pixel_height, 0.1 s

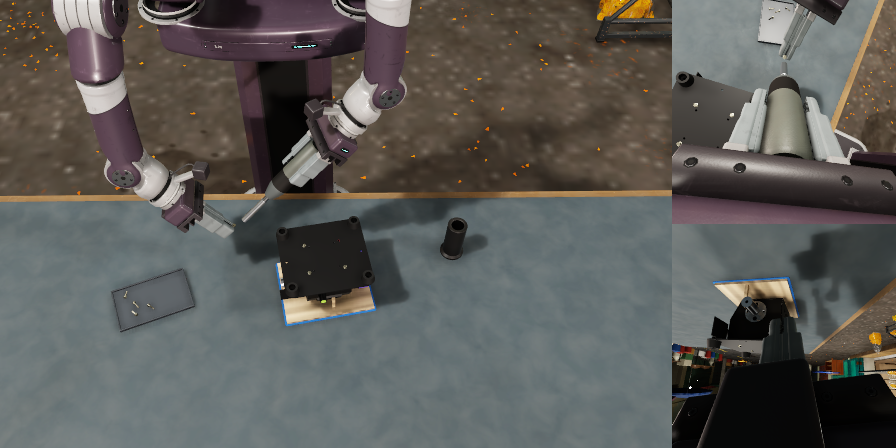R -219 975 709, 65 76 -6, -13 19 97, 2. L -78 858 753, -68 70 -23, -32 0 95, 36. Base. Camera 1101, 0 81 59, 100 1 0

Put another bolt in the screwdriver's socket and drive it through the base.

R224227126500500500498 L287173239500500500490 B500500500
